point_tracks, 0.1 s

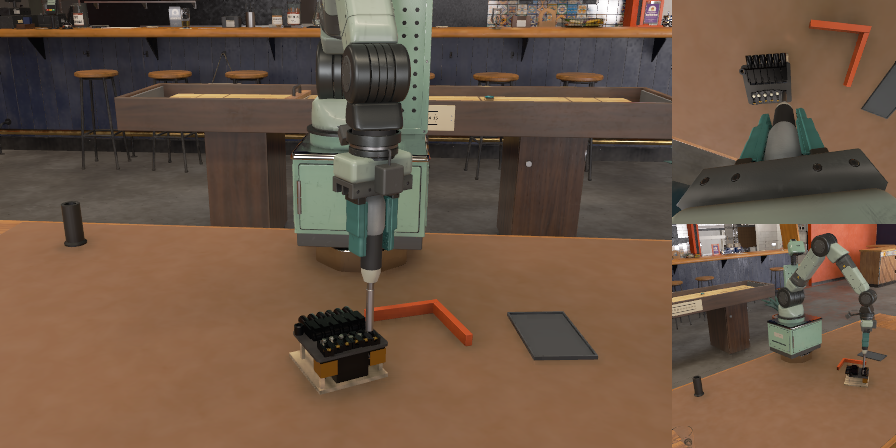R 48 25 883, 0 95 32, 85 -17 50, 35. Camera 502, 0 -95 -32
0: (372.4, 154.1, 0.845)
1: (353.6, 245.0, 0.870)
2: (386.8, 237.6, 0.897)

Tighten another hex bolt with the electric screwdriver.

0: (371.6, 153.5, 0.845)
1: (364.1, 242.2, 0.878)
2: (376.3, 239.4, 0.888)
